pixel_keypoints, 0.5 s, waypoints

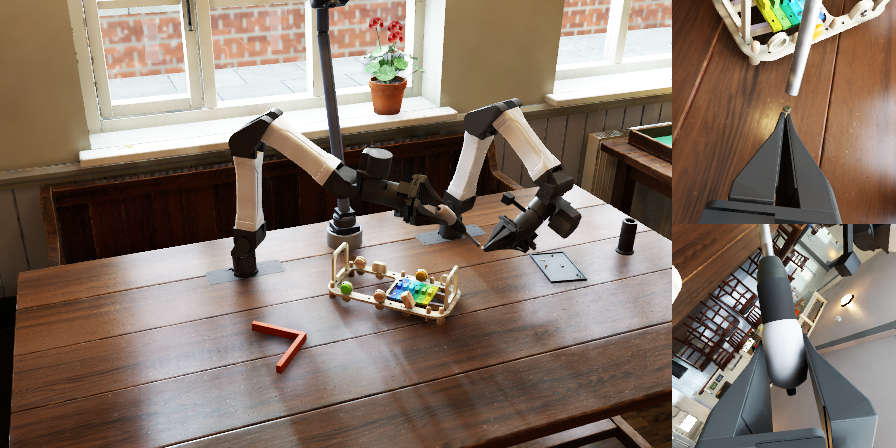R 254 -20 1706, 95 24 -20, 30 -88 37, 34. L 374 57 1815, -69 73 7, -42 -47 78, 2. Camera 952, -1 -90 -44

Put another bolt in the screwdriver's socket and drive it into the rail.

R558468500605498501609474499 L682479498645528496648532499
